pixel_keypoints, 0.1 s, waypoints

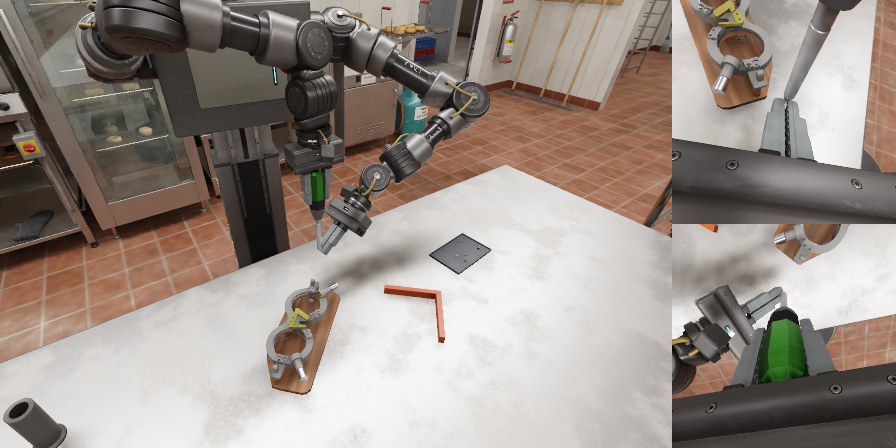R -41 -62 757, 1 81 59, -85 32 -42, 33. L -28 59 856, -59 80 -8, -67 -43 60, 2. Base. Camera 642, -2 -81 -59

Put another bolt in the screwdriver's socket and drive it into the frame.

R478378501484455492476459509 L516476500486533498489537503 B500500500
